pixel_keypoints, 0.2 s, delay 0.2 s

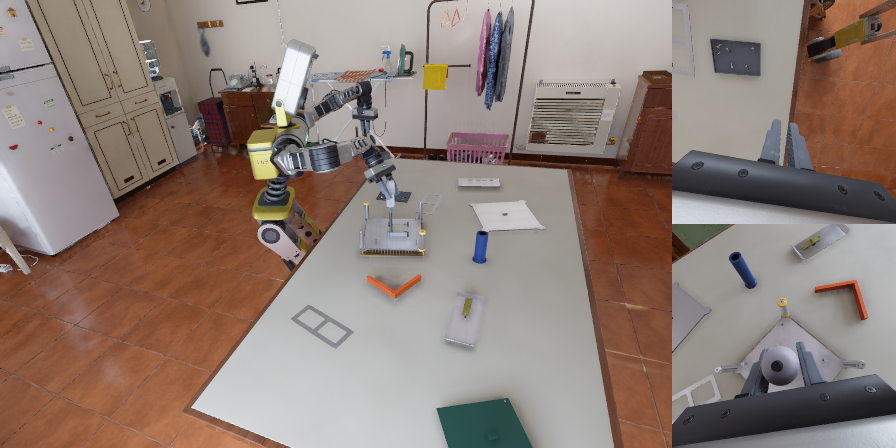R 207 -110 1417, 48 88 6, -71 42 -57, 35. L 142 -428 1836, 9 85 52, -86 -20 47, 11. Base. Camera 873, -9 -85 -52

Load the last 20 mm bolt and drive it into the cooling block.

R540413502558453498551458506 L527326500 B500500500
